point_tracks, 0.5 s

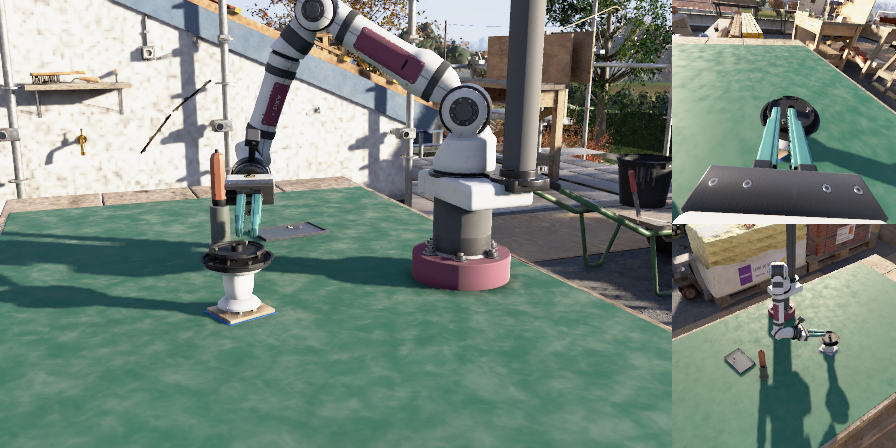R -138 7 1092, 6 55 -83, -100 3 -5, 10. Camera 391, -1 -97 -24
0: (249.1, 187.9, 1.192)
1: (255.5, 227.0, 1.093)
2: (236.0, 227.5, 1.091)

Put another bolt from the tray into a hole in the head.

0: (253.4, 146.5, 1.225)
1: (260.5, 193.1, 1.140)
2: (239.7, 195.3, 1.142)
